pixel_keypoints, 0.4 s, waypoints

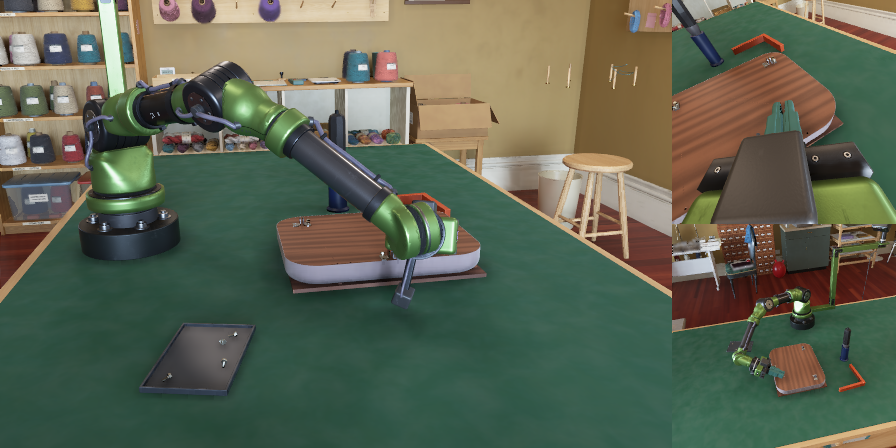R 143 19 938, 24 5 97, 97 7 -25, 5. Camera 375, -1 -95 -32

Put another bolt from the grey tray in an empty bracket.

R594460505583486503599487506
